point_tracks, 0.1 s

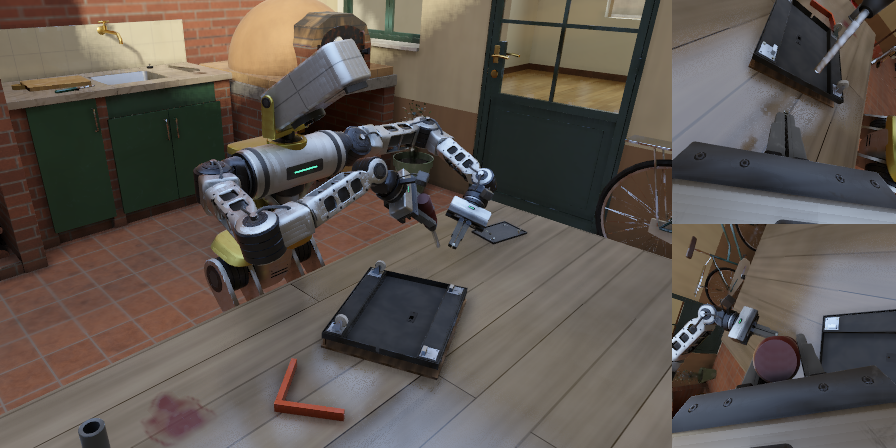R 220 -22 1258, 71 43 56, -4 81 -58, 35. L 318 52 1438, -48 82 -31, -88 -44 19, 2. Base. Camera 748, 1 -90 -43
0: (395.2, 190.0, 1.191)
1: (427.2, 204.5, 1.274)
2: (428.8, 223.1, 1.242)
10: (470.7, 206.3, 1.475)
11: (449.3, 240.5, 1.440)
12: (456.6, 244.1, 1.436)
base: (0.000, 0.000, 0.000)

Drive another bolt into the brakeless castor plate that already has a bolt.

0: (395.0, 189.7, 1.191)
1: (427.3, 205.9, 1.271)
2: (428.5, 221.1, 1.245)
10: (465.7, 210.4, 1.460)
11: (443.5, 243.6, 1.419)
12: (450.5, 246.3, 1.410)
